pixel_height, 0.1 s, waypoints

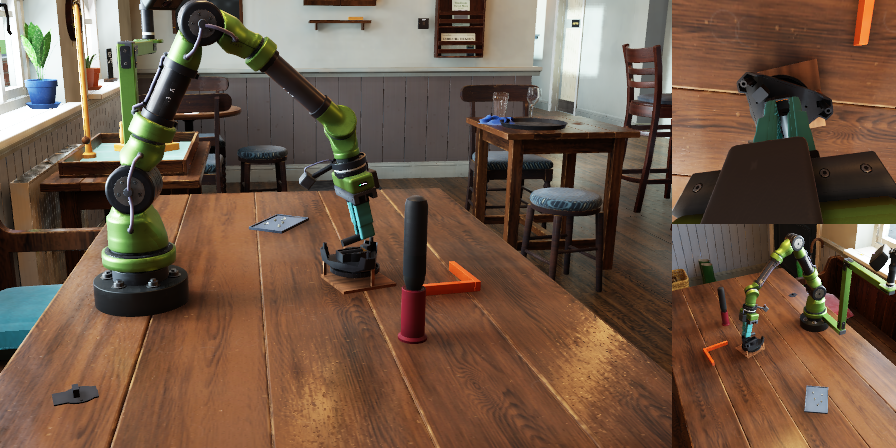R 57 384 1389, 22 97 9, 38 0 -92, 13. Camera 489, 0 26 97, 100 0 0

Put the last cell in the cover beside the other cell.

R364231100500498500495
